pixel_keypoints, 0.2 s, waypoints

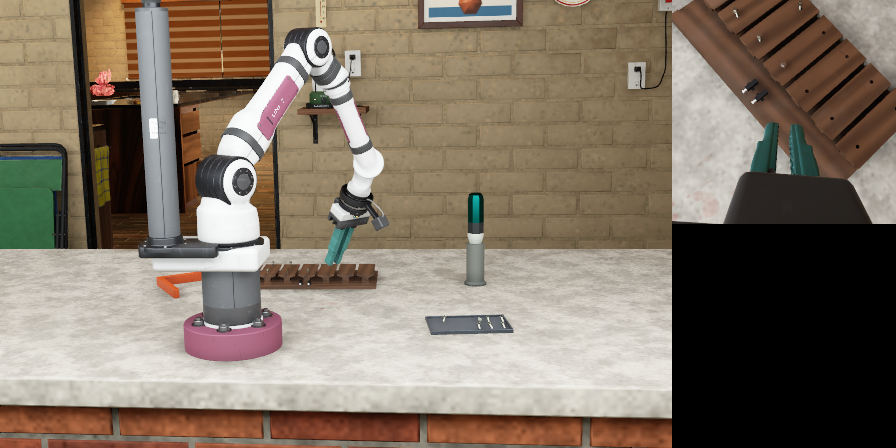R -5 73 1904, -29 80 53, 77 -14 62, 10. Camera 487, -2 -98 -18

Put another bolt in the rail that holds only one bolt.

R525476488506552483518550482
